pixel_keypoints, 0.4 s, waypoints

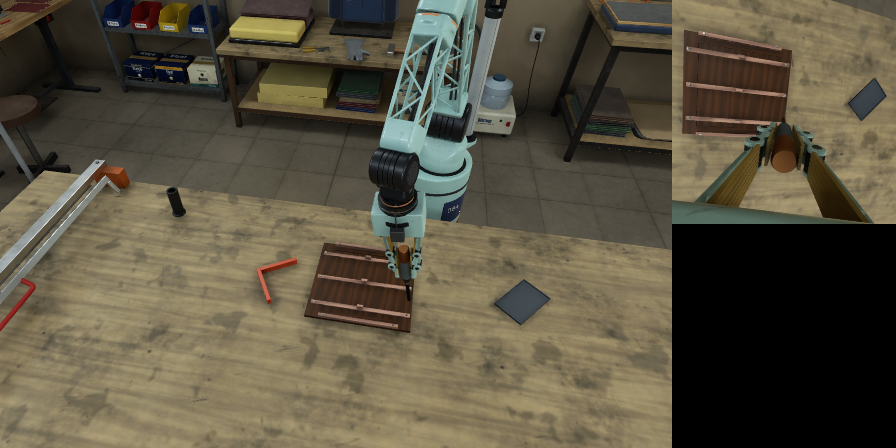R 186 118 1192, 18 70 69, 96 2 -27, 30. Base. Camera 1120, 0 -71 -70

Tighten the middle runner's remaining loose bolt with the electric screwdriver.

R602514503585551507592554517 B500500500
